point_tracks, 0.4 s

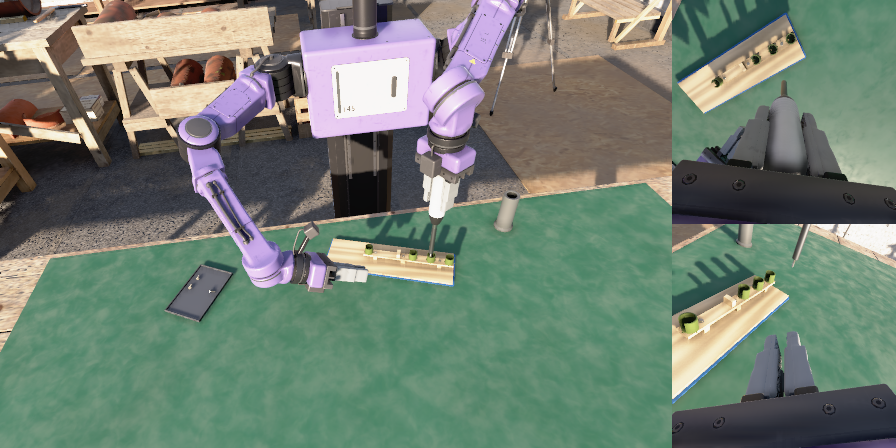R 53 108 893, 94 13 32, 28 23 -93, 9. L 198 -49 792, 6 73 68, 60 52 -61, 32. Base. Camera 779, -7 -73 -68
0: (306.3, 267.3, 0.855)
1: (357.1, 270.4, 0.907)
2: (361.6, 274.9, 0.879)
10: (445.3, 144.2, 0.710)
11: (448.0, 204.2, 0.776)
12: (427.7, 191.4, 0.807)
base: (0.000, 0.000, 0.000)

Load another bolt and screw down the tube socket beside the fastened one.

0: (254.3, 257.0, 0.862)
1: (302.4, 275.3, 0.919)
2: (308.4, 269.5, 0.898)
10: (465.3, 149.3, 0.763)
11: (460.4, 200.4, 0.841)
12: (451.5, 196.7, 0.850)
